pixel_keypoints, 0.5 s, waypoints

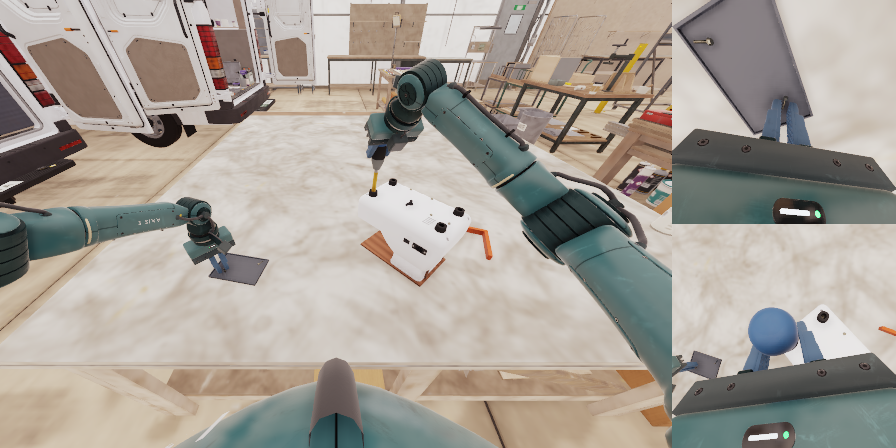R 108 -185 572, -16 21 96, 97 -15 19, 36. L -342 129 672, 0 76 64, -74 44 -52, 10. Base. Head 0 40. Camera 545, 0 -77 -64

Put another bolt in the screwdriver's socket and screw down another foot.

R560348510533395509549393506 L371520502383565506389560498 B500500500
